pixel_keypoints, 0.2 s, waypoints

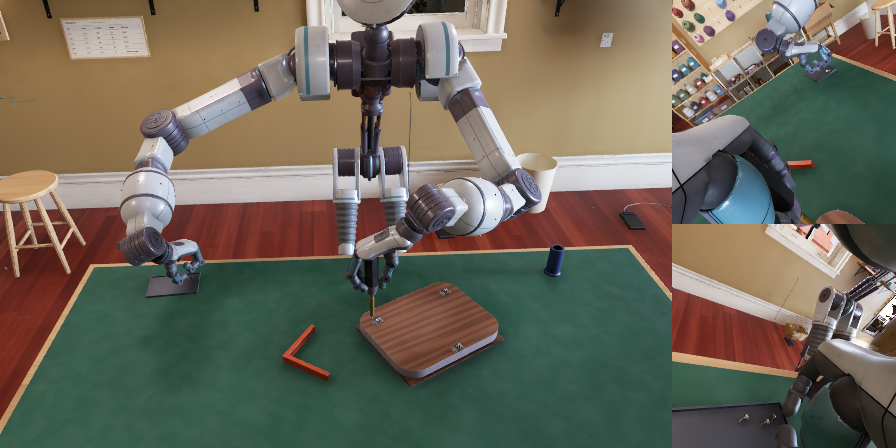R -434 153 1663, 8 76 64, 51 -58 63, 2, tips 24 42 133, 27 75 135, 9 54 93. L 90 142 1374, -1 85 53, 100 -1 4, 23, tips 21 -37 153, 33 -81 154, 9 -81 154. Base. Camera 1795, -3 -85 -53

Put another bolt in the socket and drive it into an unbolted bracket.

R343531502352578503355574500t500499500m500500500 L538523500541584500530584500t503473491i499513496m500512495 B500500500
